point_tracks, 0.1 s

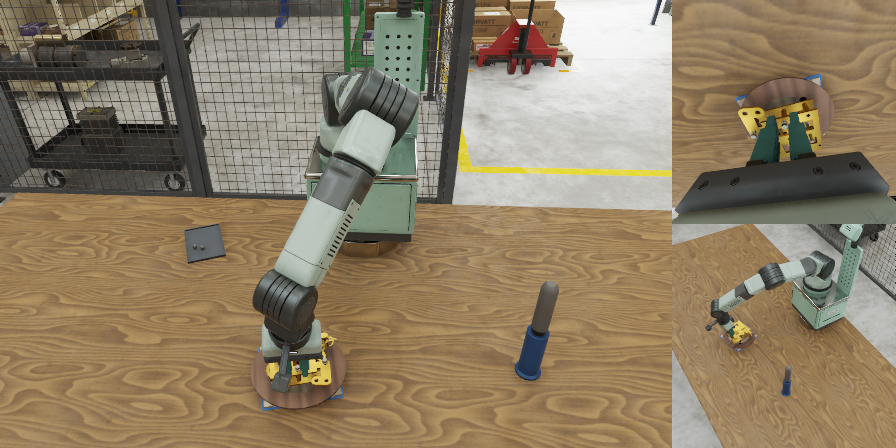R -70 257 916, 1 66 75, -100 7 -4, 18. Camera 806, -3 -82 -57
0: (290.3, 333.3, 0.826)
1: (306.1, 365.9, 0.916)
2: (285.1, 367.6, 0.915)

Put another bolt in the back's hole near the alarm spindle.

0: (290.1, 328.3, 0.818)
1: (306.1, 361.7, 0.909)
2: (284.9, 363.5, 0.907)
